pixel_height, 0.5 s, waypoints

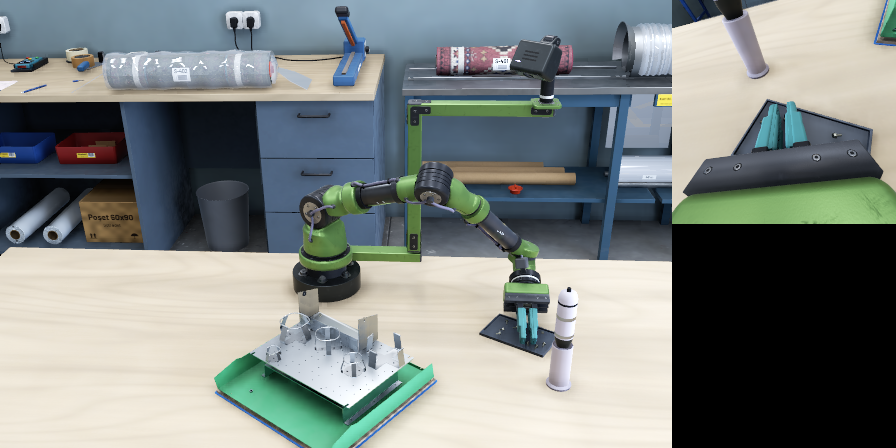R 377 886 1288, -13 45 -88, -99 0 14, 11. Camera 907, -2 42 91, 100 4 0

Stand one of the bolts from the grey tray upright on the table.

R527335021500500500489
